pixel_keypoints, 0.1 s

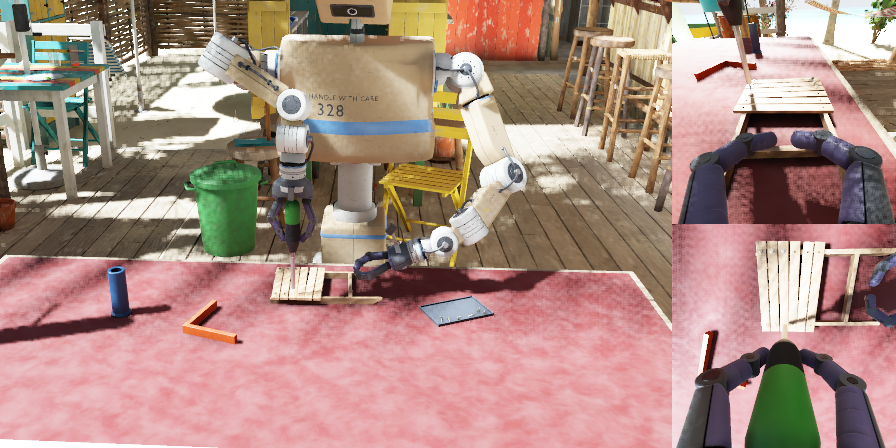R -101 28 1680, -2 93 38, 100 4 -4, 28, tips 0 -22 146, 0 22 146. L 43 117 1787, -94 32 13, 0 -38 93, 12, tips 0 15 130, 0 -14 130. Base. Camera 828, 0 -93 -37

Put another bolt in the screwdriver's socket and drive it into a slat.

R456444500449516500463517500t500527488i500460478 L562546500516566498516572502t500499500i500501500 B500500500
